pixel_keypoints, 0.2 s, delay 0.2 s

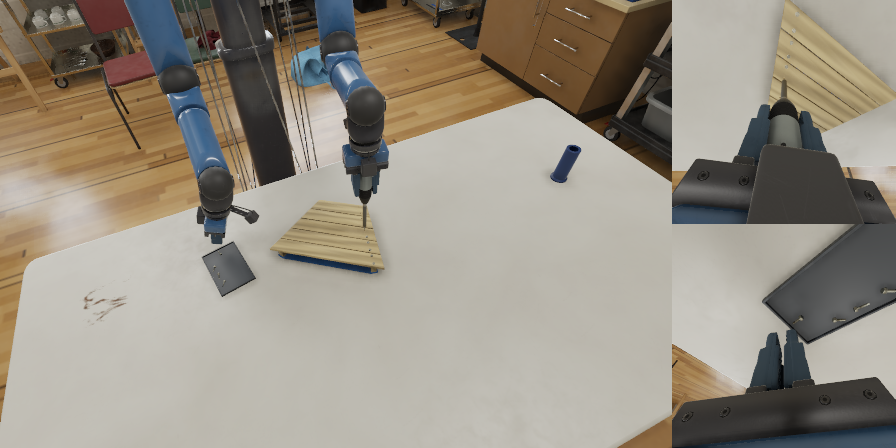R -319 36 1009, -24 56 79, 6 82 -57, 8. L 70 -86 901, 5 64 77, -98 16 -7, 33. Base. Camera 832, -6 -64 -76

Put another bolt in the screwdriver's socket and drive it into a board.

R377490487382512499375528497 L528385499524446501531443498 B500500500
